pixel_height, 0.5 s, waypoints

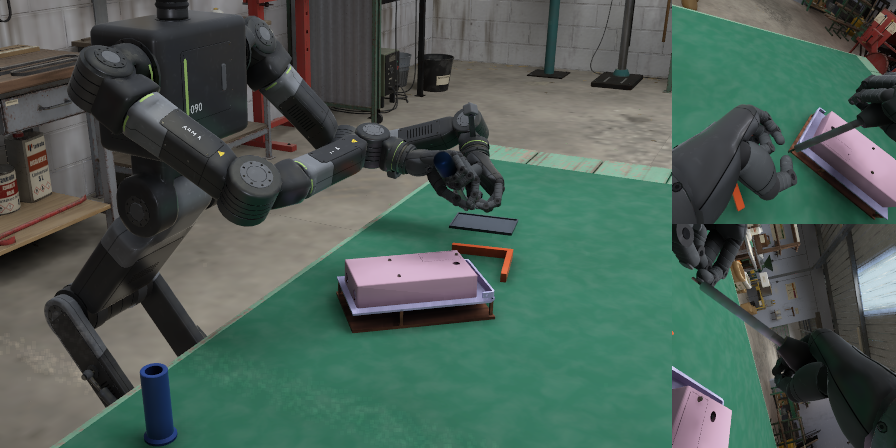R 240 526 1431, 42 63 -66, 88 -45 13, 0, tips 16 44 123, 23 52 125, 6 50 124, -10 37 75, -23 36 73. L 269 587 1574, -56 56 -61, -81 -22 54, 8, tips 17 -30 107, 18 -63 108, 7 -44 74, -10 -40 66, -21 -39 59. Base. Camera 719, 0 37 93, 100 1 0

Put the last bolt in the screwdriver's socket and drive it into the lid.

R451186241448497533500t501505498i499494499m500498499r500503490l502503487 L471189168500500500501t500500500i500500500m500500499r500500500l500500500 B500500500
